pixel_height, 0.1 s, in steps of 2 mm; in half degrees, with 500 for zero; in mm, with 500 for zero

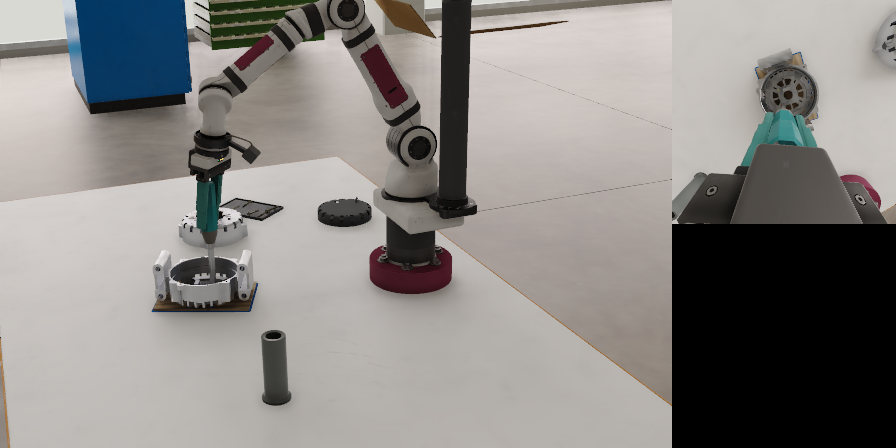R -260 625 1647, -14 99 6, 44 1 90, 31. Camera 1561, -1 36 93, 100 2 0

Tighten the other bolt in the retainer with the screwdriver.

R207219466500500500469
